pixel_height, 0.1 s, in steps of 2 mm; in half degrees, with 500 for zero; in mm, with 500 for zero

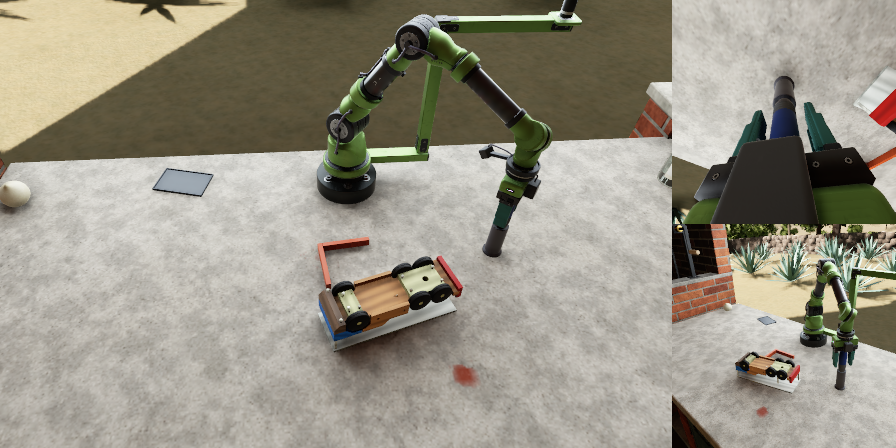R 404 792 813, 0 100 1, -57 1 -82, 56. Camera 1685, 0 71 70, 100 -1 0

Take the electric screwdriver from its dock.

R505212447500500500460
